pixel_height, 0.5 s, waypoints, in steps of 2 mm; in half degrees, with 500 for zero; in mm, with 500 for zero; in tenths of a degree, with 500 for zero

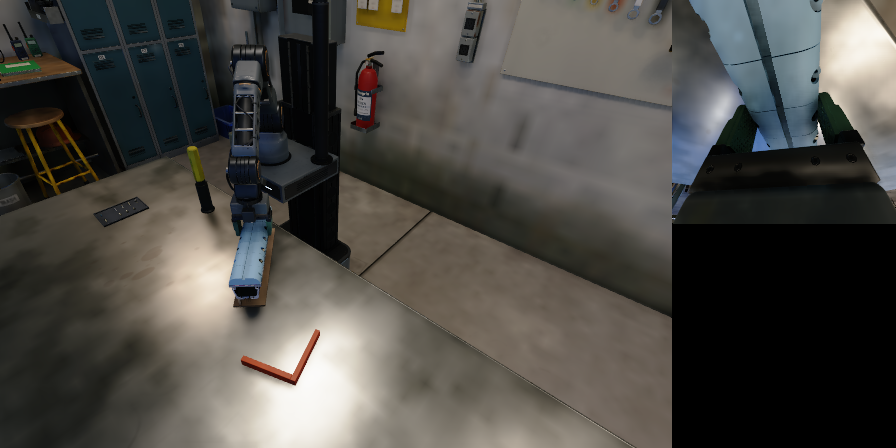R -223 619 759, -1 100 -1, 100 1 6, 76. Base. Camera 1476, 1 62 79, 100 -2 0

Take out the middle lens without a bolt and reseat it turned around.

R253227430501500501484 B500500500
